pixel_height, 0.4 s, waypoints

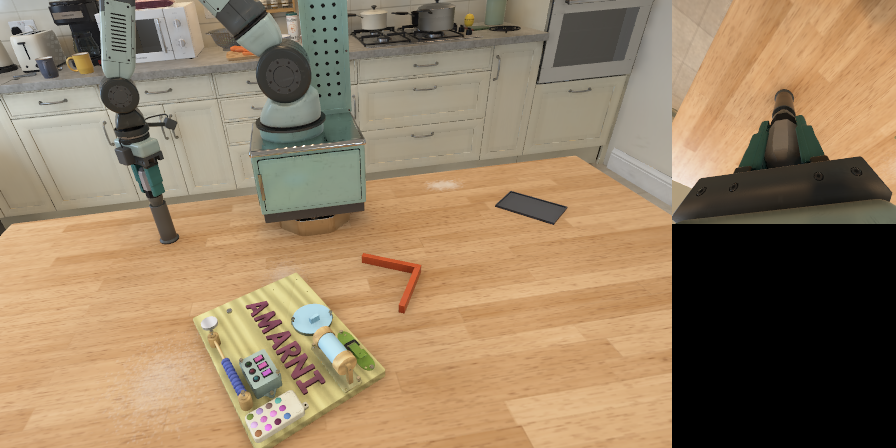R -466 426 866, -1 100 0, 85 1 -53, 34. Camera 575, -4 54 84, 100 7 0

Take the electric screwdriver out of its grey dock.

R146170193500500500467
